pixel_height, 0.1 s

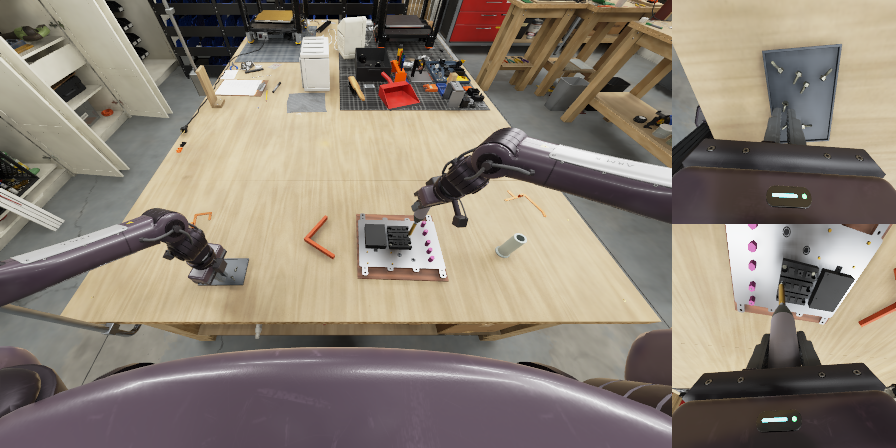R 260 526 432, -10 93 36, -96 0 -26, 36. L -370 695 276, 0 100 -1, 15 1 99, 8. Base. Head 0 55. Camera 723, 0 82 57, 100 0 0

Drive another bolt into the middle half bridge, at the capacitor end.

R420206192500500500464 L222276022500500500501 B500500500
